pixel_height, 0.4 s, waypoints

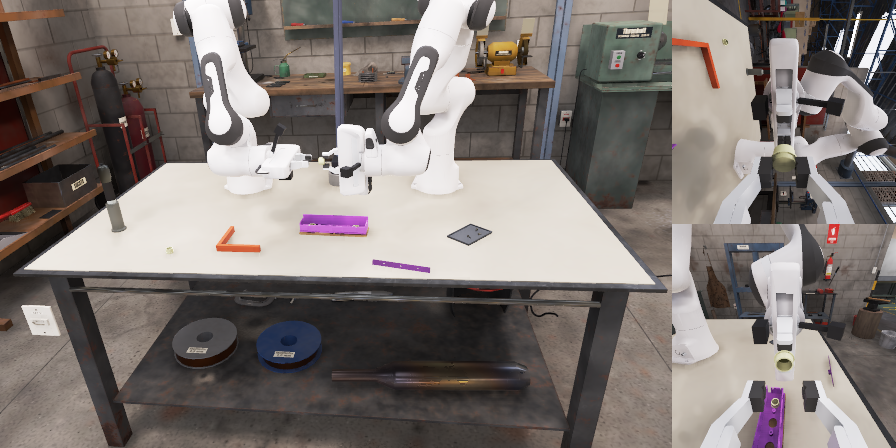R -108 433 1334, 99 0 -13, -13 0 -99, 32. L -48 434 1325, -99 0 13, 0 -100 0, 19. Camera 674, -2 43 90, 100 5 0

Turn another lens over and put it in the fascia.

R315160240500500500500 L326160240500500500481
